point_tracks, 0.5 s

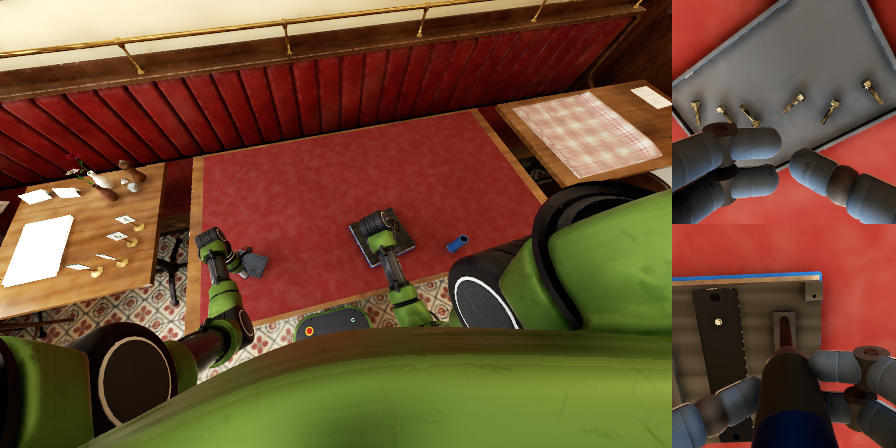R 179 75 895, -1 46 89, -88 42 -22, 18, tips 0 -17 126, 12 21 130, -12 16 129. L -399 184 961, -6 33 94, 59 77 -23, 4, tips 0 12 130, 12 -10 131, -12 -10 130. Base. Camera 1738, 0 -45 -89
0: (386.2, 228.8, 0.789)
1: (383.8, 239.7, 0.900)
2: (375.8, 243.9, 0.891)
3: (0.000, -0.017, 0.126)
4: (0.012, 0.021, 0.130)
5: (-0.012, 0.016, 0.129)
10: (231.6, 261.1, 0.848)
11: (243.5, 268.2, 0.958)
12: (240.7, 263.5, 0.964)
13: (0.000, 0.012, 0.130)
14: (0.012, -0.010, 0.131)
15: (-0.012, -0.010, 0.130)
base: (0.000, 0.000, 0.000)

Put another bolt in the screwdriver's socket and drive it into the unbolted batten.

0: (385.8, 230.3, 0.797)
1: (381.9, 241.8, 0.906)
2: (377.1, 244.3, 0.901)
3: (0.000, 0.001, 0.116)
4: (0.012, 0.003, 0.122)
5: (-0.012, 0.004, 0.123)
10: (230.8, 260.9, 0.844)
11: (242.8, 268.1, 0.954)
12: (239.7, 263.5, 0.960)
15: (-0.012, -0.009, 0.130)
